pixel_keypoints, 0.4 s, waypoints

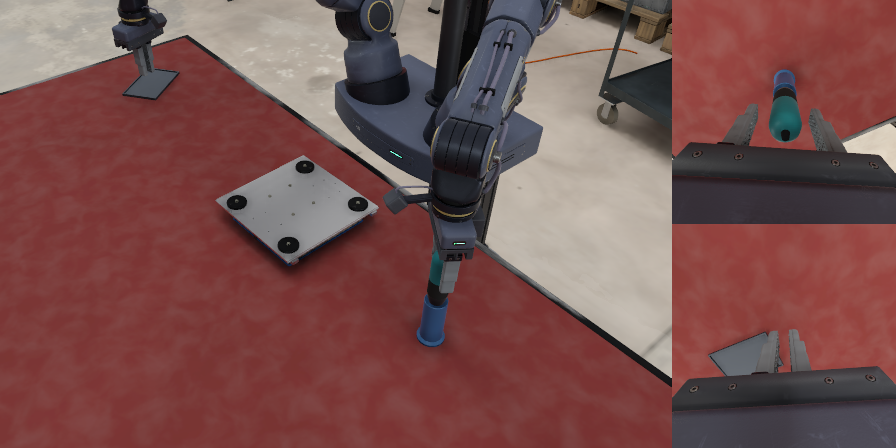R -457 -375 1533, 0 74 67, -53 56 -63, 12. L 164 68 978, -1 74 67, -4 -67 74, 62. Base. Camera 872, 0 -74 -67

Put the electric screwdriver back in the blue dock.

R301196500 L620422450 B500500500
